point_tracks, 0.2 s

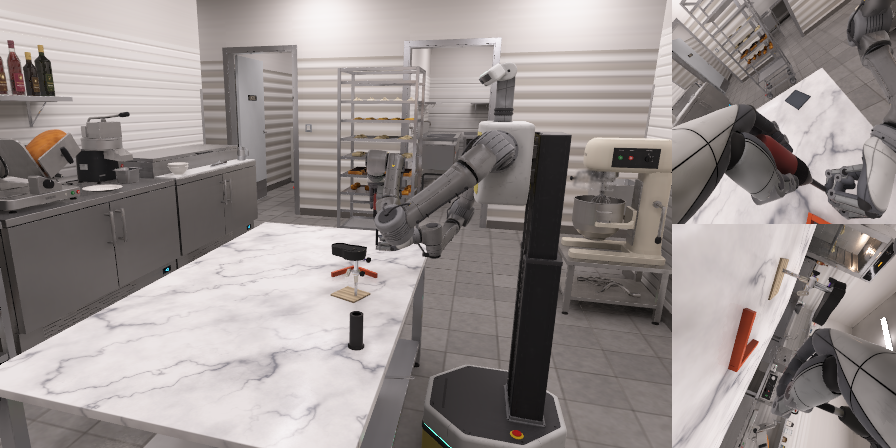R 170 93 1922, -82 11 56, -54 15 -83, 0, tips 19 45 122, 20 56 123, 7 48 68, -11 46 61. L 171 -66 1881, -2 96 27, -9 27 -96, 29, tips 15 -29 134, 25 -73 135, 7 -75 135, -11 -68 131. Base. Camera 1424, 0 -97 -24
0: (402.5, 242.9, 1.855)
1: (377.3, 245.0, 1.931)
2: (375.1, 245.9, 1.914)
3: (0.019, 0.045, 0.122)
4: (0.020, 0.056, 0.123)
5: (0.007, 0.048, 0.068)
6: (-0.011, 0.046, 0.061)
10: (378.8, 177.3, 1.848)
11: (377.4, 208.2, 1.857)
12: (377.4, 205.4, 1.904)
13: (0.015, -0.029, 0.134)
14: (0.025, -0.073, 0.135)
15: (0.007, -0.075, 0.135)
16: (-0.011, -0.068, 0.131)
base: (0.000, 0.000, 0.000)

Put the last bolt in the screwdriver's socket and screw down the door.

0: (402.6, 242.9, 1.855)
1: (377.4, 245.0, 1.931)
2: (375.1, 245.9, 1.914)
3: (0.021, 0.049, 0.121)
4: (0.020, 0.052, 0.121)
5: (0.007, 0.048, 0.069)
6: (-0.011, 0.046, 0.062)
10: (378.9, 176.0, 1.847)
11: (377.5, 206.5, 1.863)
12: (377.5, 204.5, 1.895)
13: (0.019, -0.072, 0.115)
14: (0.022, -0.046, 0.125)
15: (0.007, -0.058, 0.129)
